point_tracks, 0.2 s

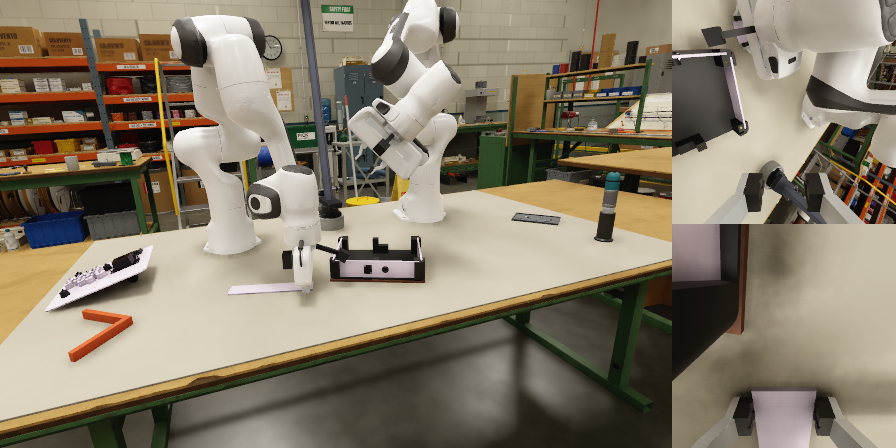R -72 144 923, 6 96 29, 3 29 -96, 43. L 77 -153 936, -65 67 35, -73 -68 -5, 30. Camera 1172, -5 -96 -29
0: (301.8, 235.4, 0.888)
1: (306.3, 276.1, 0.952)
2: (305.0, 287.1, 0.893)
10: (399.7, 125.6, 0.894)
11: (358.3, 155.2, 0.935)
12: (372.7, 169.0, 0.938)

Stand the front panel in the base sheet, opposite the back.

0: (301.8, 235.3, 0.888)
1: (306.2, 276.7, 0.948)
2: (305.1, 286.0, 0.898)
10: (399.6, 125.6, 0.894)
11: (358.3, 155.2, 0.935)
12: (372.7, 169.0, 0.937)
